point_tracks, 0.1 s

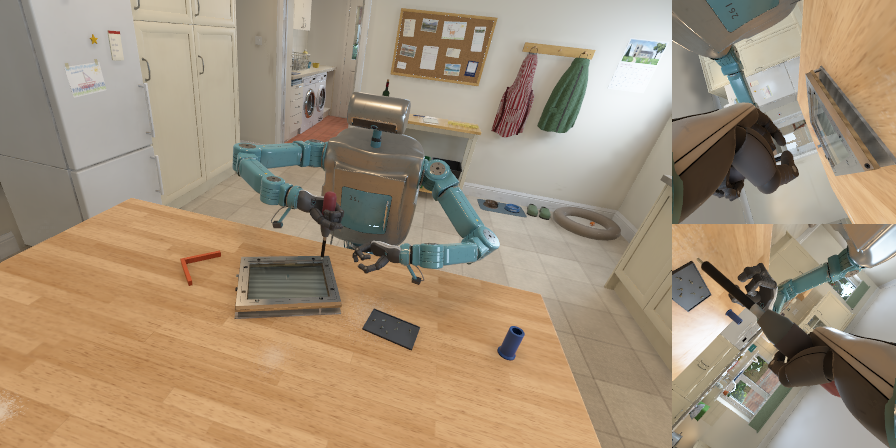R 9 -1 904, 53 50 -69, 84 -16 52, 0, tips 35 62 103, 19 35 71, 5 34 71. L 57 120 1031, -89 42 -19, 43 60 -67, 4, tips 17 -33 106, 18 -61 108, 6 -44 74. Base. Camera 1501, 10 -87 -48
0: (315.9, 201.4, 0.987)
1: (335.2, 223.1, 0.899)
2: (341.5, 221.9, 0.910)
3: (0.035, 0.062, 0.103)
4: (0.019, 0.035, 0.071)
5: (0.005, 0.034, 0.071)
10: (388.6, 245.8, 1.054)
11: (356.0, 266.1, 1.023)
12: (352.2, 260.6, 1.039)
13: (0.017, -0.033, 0.106)
14: (0.018, -0.061, 0.108)
15: (0.006, -0.044, 0.074)
base: (0.000, 0.000, 0.000)

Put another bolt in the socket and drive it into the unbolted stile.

0: (302.3, 208.0, 0.981)
1: (316.6, 231.2, 0.889)
2: (323.6, 230.2, 0.898)
3: (0.034, 0.065, 0.102)
4: (0.021, 0.047, 0.056)
5: (0.006, 0.044, 0.058)
10: (390.4, 246.8, 1.043)
11: (360.3, 272.3, 1.018)
12: (355.8, 266.7, 1.032)
13: (0.018, -0.034, 0.107)
15: (0.007, -0.043, 0.073)
